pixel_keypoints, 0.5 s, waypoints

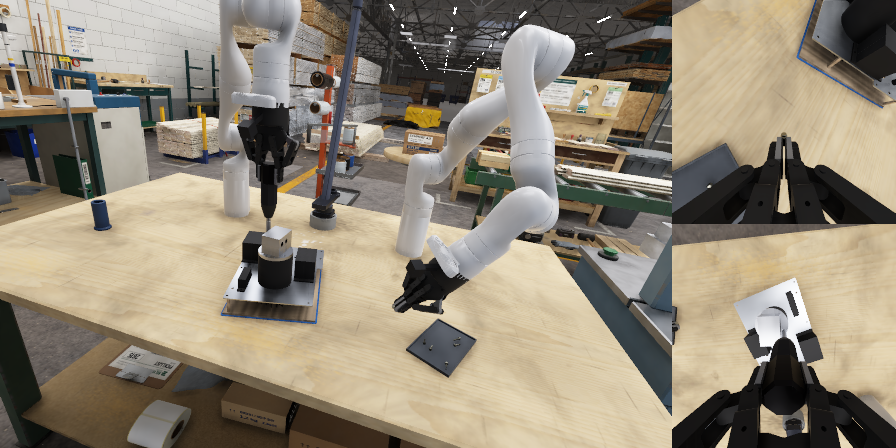R -146 -115 732, -9 92 39, -93 -22 30, 34. L 148 172 722, -64 63 44, -24 -71 66, 2. Camera 501, 10 -91 -39

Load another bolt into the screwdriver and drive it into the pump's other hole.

R434341504442427506425423502 L606568513560605509560613512
